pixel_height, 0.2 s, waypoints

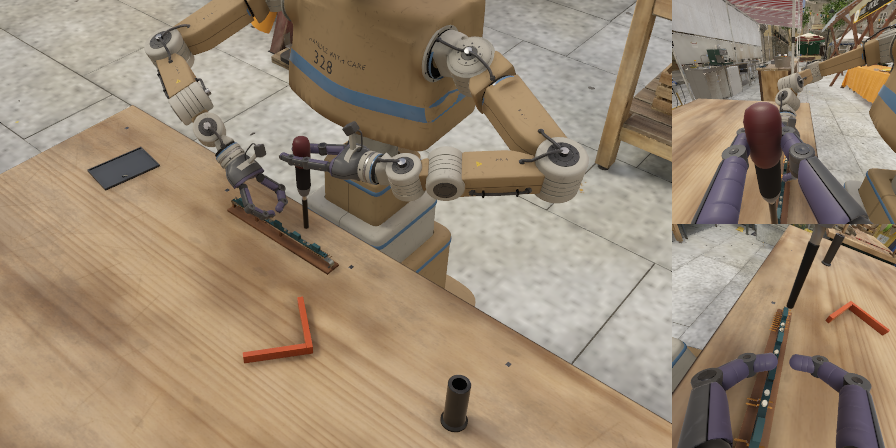R -140 1105 1257, 62 55 -56, -54 -21 -81, 12, tips 0 -15 130, 0 13 131. L -78 911 1232, -82 12 55, 56 -3 83, 14, tips 0 -7 151, 0 -38 157. Base. Camera 1178, -1 67 74, 100 1 0

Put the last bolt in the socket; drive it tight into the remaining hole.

R263208074481475530502t500499500i500501500 L301145273500500500486t503449458i497563483 B500500500
